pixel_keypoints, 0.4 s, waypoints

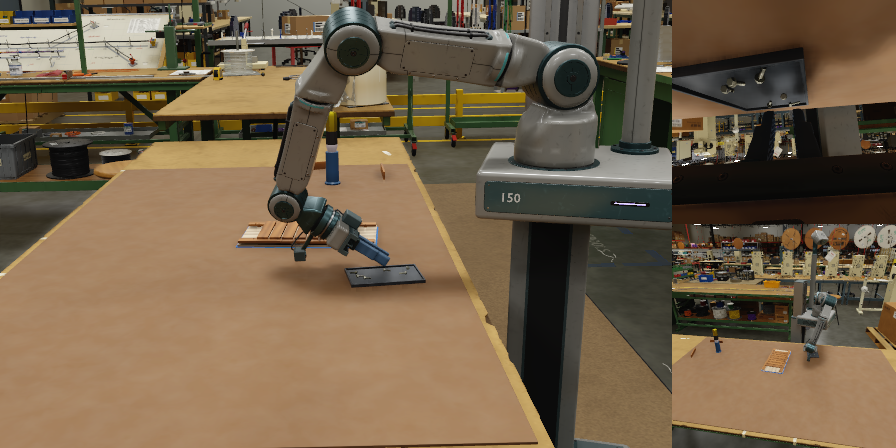R 94 67 1572, 85 51 16, -1 -28 96, 18. Base. Camera 547, -2 -96 -28

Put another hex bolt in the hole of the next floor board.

R495507500545555503544547499 B500500500
